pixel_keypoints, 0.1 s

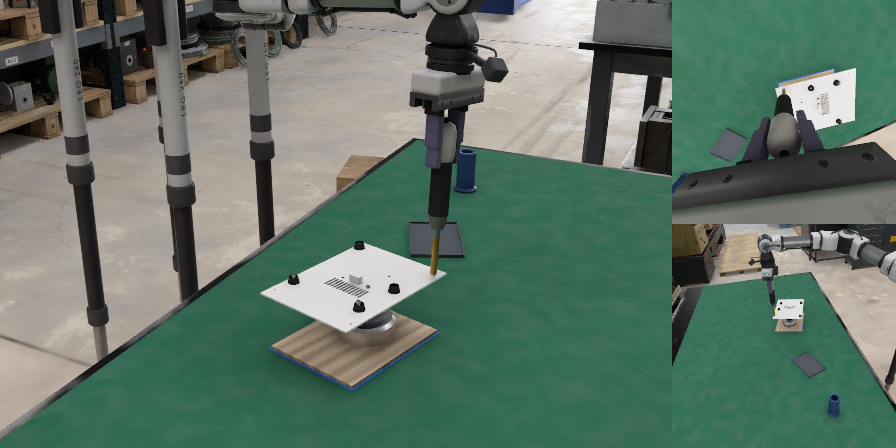R 148 -94 1188, -4 95 32, -67 21 -71, 35. Base. Camera 670, -1 -92 -40

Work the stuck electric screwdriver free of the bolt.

R612270499614394497595403503 B500500500
